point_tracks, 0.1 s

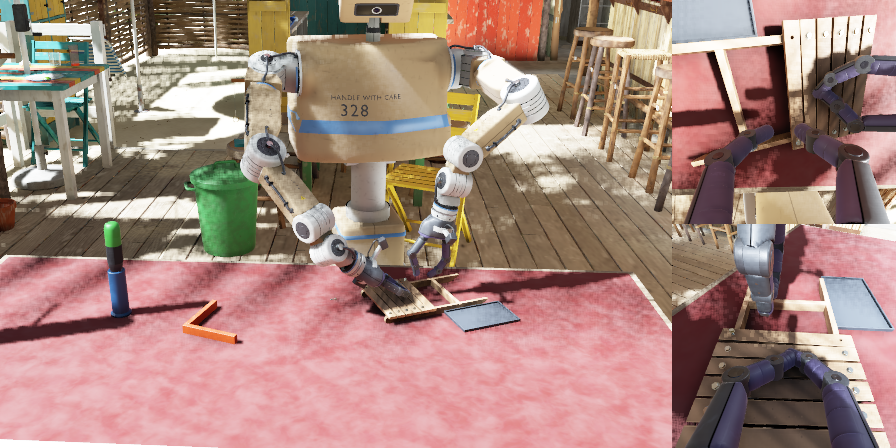R 162 160 1731, 76 43 49, 36 35 -86, 0, tips 0 6 140, 0 7 147. L 216 116 1758, -25 91 34, -93 -13 -35, 22, tips 0 20 146, 0 -19 146. Base. Camera 828, 0 -93 -37
0: (365.7, 269.8, 1.672)
1: (400.6, 287.8, 1.740)
2: (404.3, 291.4, 1.722)
3: (0.000, 0.006, 0.140)
4: (0.000, 0.007, 0.147)
10: (438.0, 226.1, 1.717)
11: (415.7, 269.7, 1.751)
12: (430.8, 271.5, 1.765)
13: (0.000, 0.020, 0.146)
14: (0.000, -0.019, 0.146)
base: (0.000, 0.000, 0.000)

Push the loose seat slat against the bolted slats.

0: (365.7, 270.2, 1.673)
1: (400.5, 288.3, 1.740)
2: (404.2, 291.9, 1.723)
3: (0.000, 0.018, 0.132)
4: (0.000, -0.028, 0.123)
10: (429.9, 222.6, 1.744)
11: (406.4, 264.7, 1.778)
12: (421.8, 267.6, 1.790)
